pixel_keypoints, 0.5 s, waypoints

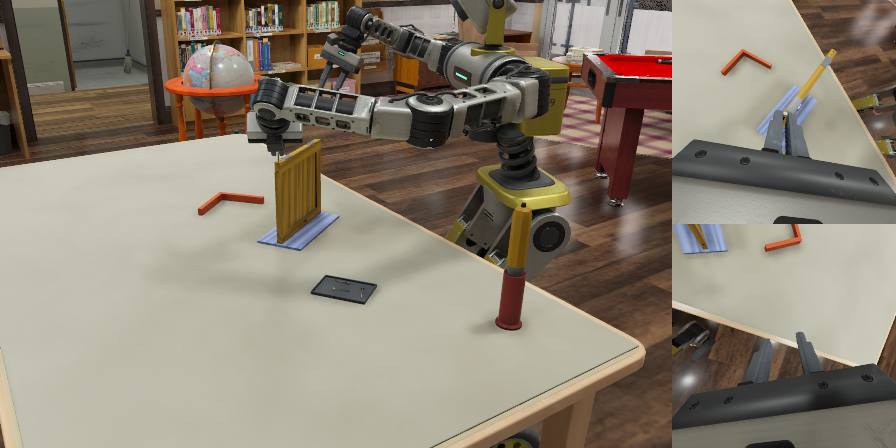R -23 -382 1778, -42 86 29, -85 -48 20, 34. L -127 -162 1360, -3 34 94, 100 -1 4, 6. Base. Camera 613, 0 -92 -39

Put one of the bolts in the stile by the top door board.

R509239500 L438356495445389498436389498
